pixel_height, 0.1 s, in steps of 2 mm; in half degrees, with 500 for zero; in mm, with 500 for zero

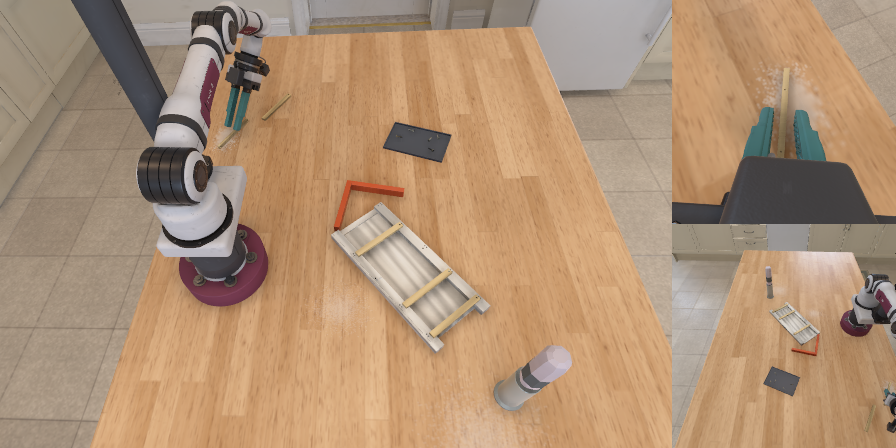R -309 699 809, -35 74 -57, -85 0 53, 19. Camera 1489, -5 82 57, 100 6 0

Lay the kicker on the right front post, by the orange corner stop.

R233126390501500500498
